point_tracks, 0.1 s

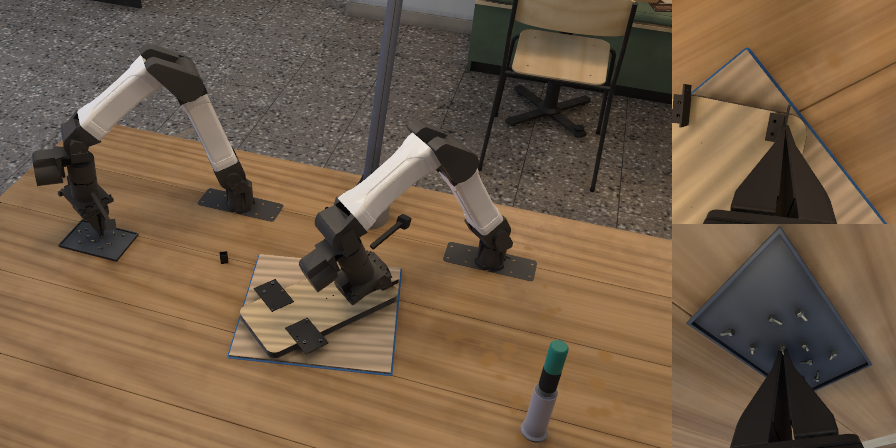R -532 19 1731, -13 67 73, -72 44 -53, 2. L 106 120 1572, 27 56 78, 55 58 -60, 1. Camera 1150, 1 -77 -64
0: (93.9, 194.3, 1.643)
1: (103.3, 229.5, 1.737)
2: (94.7, 233.8, 1.725)
10: (373.1, 250.5, 1.478)
11: (389.8, 284.9, 1.566)
12: (383.8, 278.5, 1.578)

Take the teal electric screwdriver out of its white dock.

0: (93.9, 194.3, 1.643)
1: (103.0, 229.6, 1.736)
2: (95.1, 233.6, 1.725)
10: (373.2, 250.6, 1.478)
11: (389.7, 284.9, 1.566)
12: (384.0, 278.8, 1.578)
